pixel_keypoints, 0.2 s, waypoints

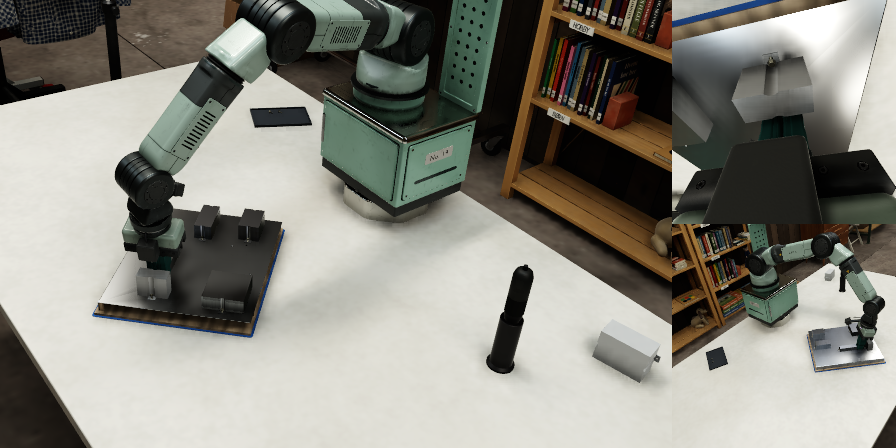R -316 88 1397, -4 71 71, -99 -13 7, 6. Camera 1687, 7 -82 -57

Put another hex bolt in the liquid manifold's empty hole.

R317502501331572501320570500
